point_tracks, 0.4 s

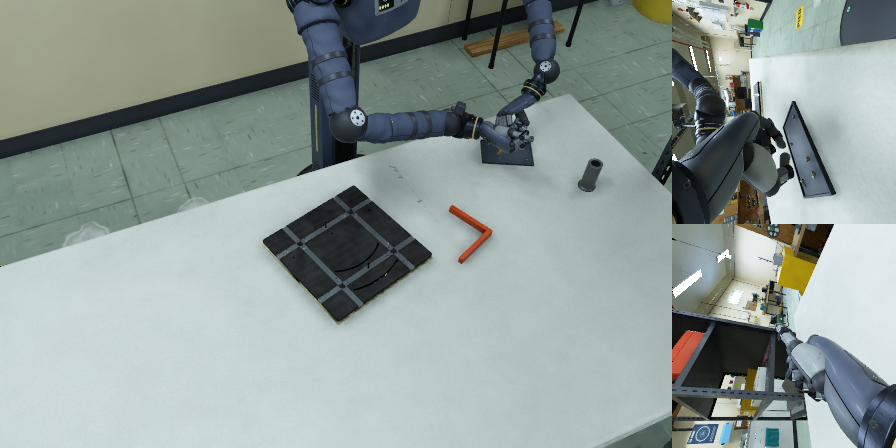R 510 -253 1710, 92 -37 -7, 33 89 -32, 0, tips 65 95 80, 22 34 64, 5 30 59, -12 27 53, -28 40 71. L 508 -239 1939, 5 99 9, 100 -6 5, 0, tips 18 -36 107, 19 -58 108, 7 -43 74, -9 -40 66, -21 -39 59. Base. Camera 1369, 0 -64 -77
0: (490.1, 142.0, 1.719)
1: (532.6, 120.8, 1.714)
2: (536.0, 127.4, 1.707)
3: (0.065, 0.095, 0.080)
4: (0.022, 0.034, 0.064)
5: (0.005, 0.030, 0.059)
6: (-0.012, 0.027, 0.053)
7: (-0.028, 0.040, 0.071)
10: (508.8, 98.8, 1.929)
11: (513.5, 140.4, 1.940)
12: (506.7, 140.7, 1.939)
13: (0.018, -0.036, 0.107)
14: (0.019, -0.058, 0.108)
15: (0.007, -0.043, 0.074)
16: (-0.009, -0.040, 0.066)
17: (-0.021, -0.039, 0.059)
base: (0.000, 0.000, 0.000)

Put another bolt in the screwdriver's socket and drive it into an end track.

0: (462.2, 151.9, 1.671)
1: (508.6, 137.3, 1.667)
2: (510.9, 144.1, 1.659)
3: (0.064, 0.096, 0.080)
4: (0.021, 0.034, 0.062)
5: (0.005, 0.032, 0.059)
6: (-0.011, 0.028, 0.051)
7: (-0.028, 0.040, 0.069)
10: (515.6, 98.3, 1.878)
11: (520.2, 139.6, 1.919)
12: (513.5, 140.7, 1.915)
13: (0.018, -0.035, 0.107)
14: (0.018, -0.059, 0.108)
15: (0.007, -0.043, 0.075)
16: (-0.010, -0.040, 0.066)
17: (-0.021, -0.039, 0.060)
